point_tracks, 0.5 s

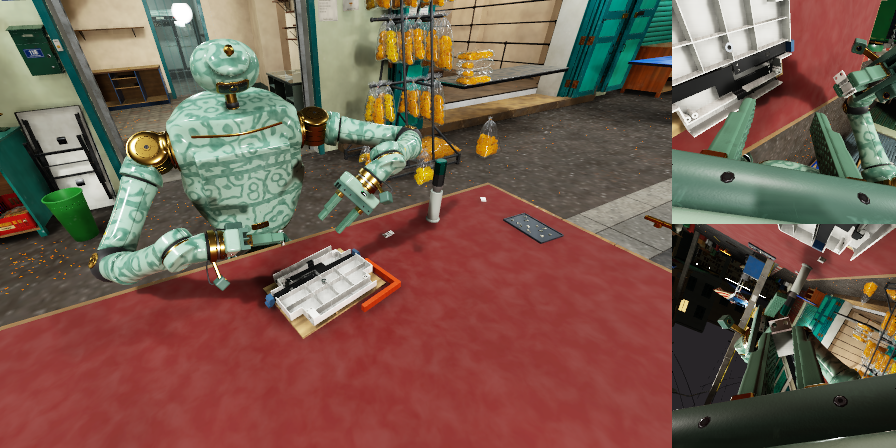R -141 34 721, 88 -10 46, -43 20 88, 17. L -11 -5 774, -66 74 10, -67 -53 -52, 54. Base. Camera 598, -5 -83 -55
0: (222.5, 243.7, 0.666)
1: (277.8, 235.8, 0.704)
2: (273.7, 238.3, 0.737)
10: (362.5, 185.4, 0.761)
11: (320.7, 213.0, 0.755)
12: (340.3, 228.4, 0.793)
base: (0.000, 0.000, 0.000)

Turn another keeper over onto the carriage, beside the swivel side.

0: (233.9, 228.7, 0.674)
1: (278.8, 245.2, 0.747)
2: (273.4, 249.2, 0.755)
10: (371.2, 191.8, 0.816)
11: (348.2, 230.9, 0.849)
12: (371.2, 229.9, 0.887)
